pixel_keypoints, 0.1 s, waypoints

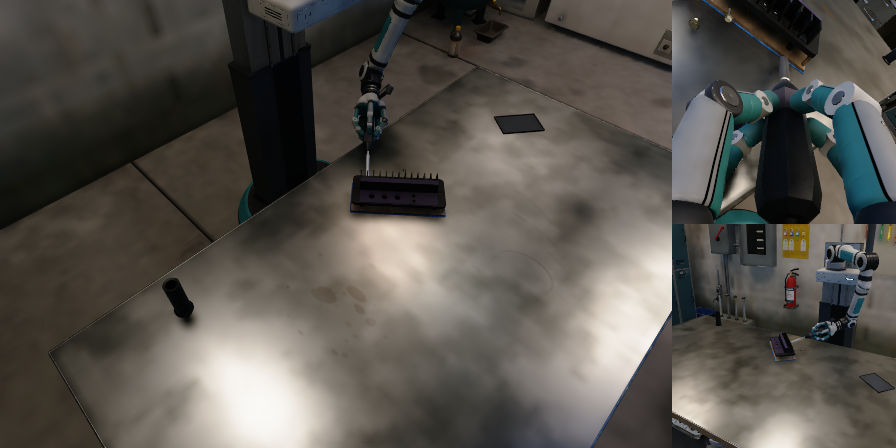R 108 -293 1446, -6 92 -40, -94 8 33, 27, tips 0 -20 146, 20 -6 146, 13 19 146, -14 19 147, -20 -6 146. Base. Camera 973, -1 -65 -76

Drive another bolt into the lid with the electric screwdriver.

R534302472538351487528352484t501513493i473519478m479472475r529477475l524506485 B500500500
